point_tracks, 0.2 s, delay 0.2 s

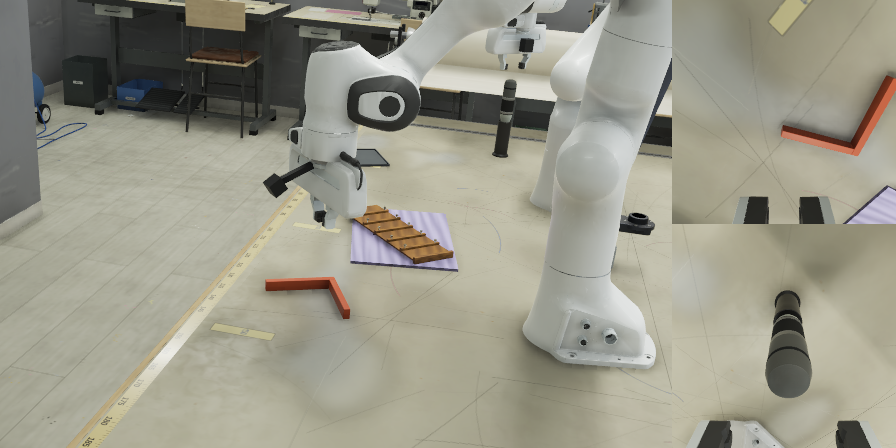R 509 -457 2384, -7 93 36, 85 -13 51, 57. L -19 -11 1370, -7 93 37, -49 -36 80, 17. Camera 701, 7 -93 -37
0: (518.7, 21.4, 2.342)
1: (502.2, 64.4, 2.365)
2: (522.1, 63.6, 2.404)
10: (328.1, 146.6, 1.326)
11: (318.0, 212.6, 1.385)
12: (328.6, 220.4, 1.356)

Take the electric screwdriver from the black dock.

0: (517.4, 29.1, 2.352)
1: (500.6, 71.9, 2.375)
2: (521.8, 70.7, 2.416)
10: (328.1, 146.6, 1.326)
11: (318.0, 212.7, 1.385)
12: (328.6, 220.4, 1.356)
